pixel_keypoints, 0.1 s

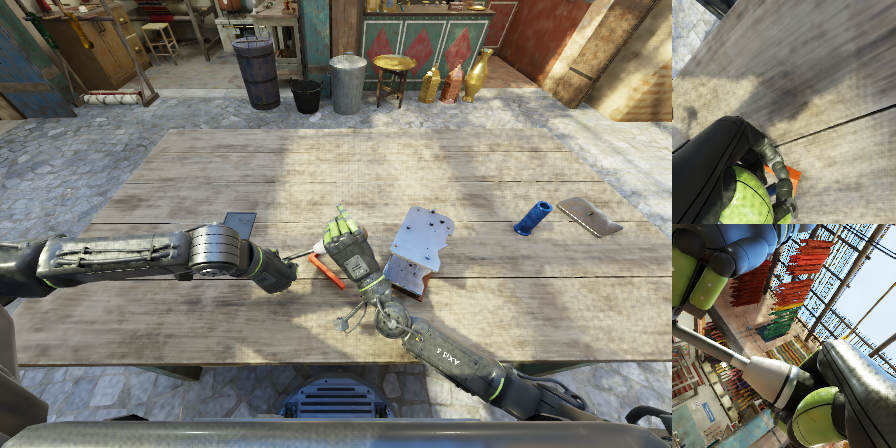R -7 3 533, -24 -65 72, -53 -53 -66, 0, tips 15 43 122, 21 49 125, 4 45 121, -12 47 122, -27 89 109. L -129 88 569, 13 -26 96, -39 -90 -19, 0, tips 17 -39 107, 19 -52 108, 7 -45 63, -10 -43 56, -22 -41 51. Base. Head 0 50. Camera 580, 0 -64 -77

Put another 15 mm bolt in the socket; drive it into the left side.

R510563498498504499493497499t508522490i497474485m500499499r500500500l500500500 L424592500443546499448561501t500506501i499494500m500500500r500500500l500500501 B500500500
